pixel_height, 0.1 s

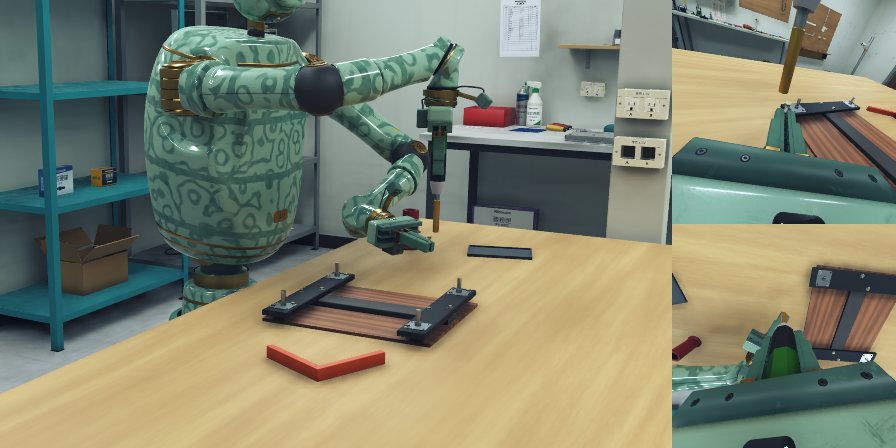R 204 256 1844, 0 100 0, -10 0 -99, 30. L 187 416 1852, 62 12 -78, -78 -1 -62, 3. Base. Camera 502, 0 20 98, 100 -2 0

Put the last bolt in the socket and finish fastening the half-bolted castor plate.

R435167244500500500471 L425245086500500500497
